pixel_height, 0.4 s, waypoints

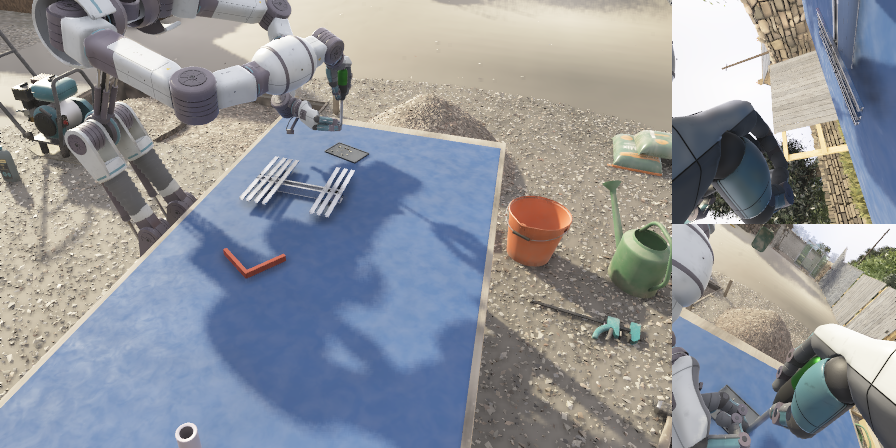R 26 677 1690, 10 99 14, 39 -16 90, 17, tips 23 40 153, 34 74 154, 10 80 155. L 35 806 1690, 98 18 -4, -1 28 96, 0, tips 24 -50 132, 28 -66 134, 9 -54 84. Base. Camera 968, 1 59 81, 100 -2 0

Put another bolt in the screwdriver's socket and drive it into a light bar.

R339091292501530500485t499526490i499495499m498480490 L341126162t500498499i500502499m500500500 B500500500
